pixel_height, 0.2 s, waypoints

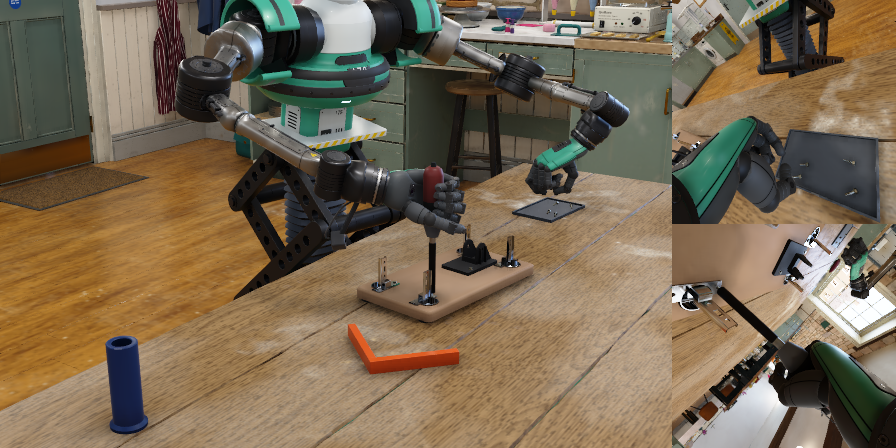R 197 427 1335, 75 10 -66, 62 23 75, 0, tips 35 62 103, 19 36 70, 5 35 71, -9 31 68, -22 29 67. L 453 550 1871, 1 100 7, 100 -1 -3, 4, tips 17 -33 106, 18 -61 108, 6 -44 74, -10 -40 66, -21 -39 59. Base. Camera 594, 0 31 95, 100 1 0

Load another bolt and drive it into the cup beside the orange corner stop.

R466222161499500500500t499503499i501510489m499506483r499508478l500510478 L549196044500500500499t500500500i499500500m500500500r500500500l500500500 B500500500
